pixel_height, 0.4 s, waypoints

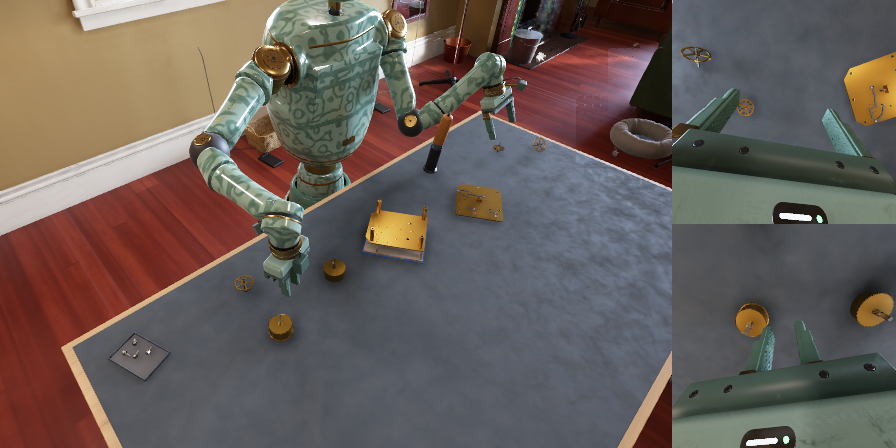R -106 761 621, 0 100 2, 47 -1 88, 28. L 560 710 1257, 37 91 -20, -71 14 -69, 110. Base. Camera 866, 0 68 74, 100 0 0

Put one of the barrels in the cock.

R278306097499500501500 L501126155500500500500 B500500500
